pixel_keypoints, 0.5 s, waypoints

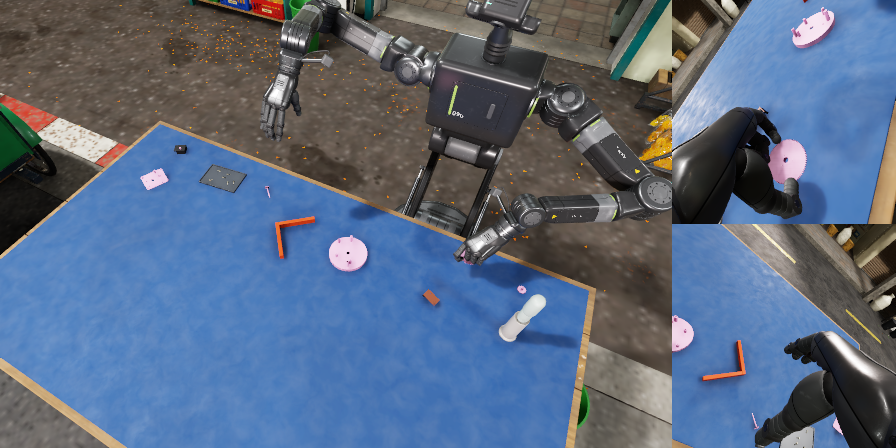R -135 -279 1092, 1 59 81, -46 72 -52, 96, tips 15 -12 123, 21 106 124, 4 106 125, -13 107 122, -28 104 102. L 399 98 1162, 0 58 81, 93 -30 21, 31, tips 15 -15 111, 16 -78 111, 6 -45 63, -10 -43 56, -22 -42 51. Base. Camera 1065, -1 -59 -81

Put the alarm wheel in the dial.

R448295497463333497441369497 L645515499638546498627552501t500495499i501505499m500500500r500500500l500500500 B500483500
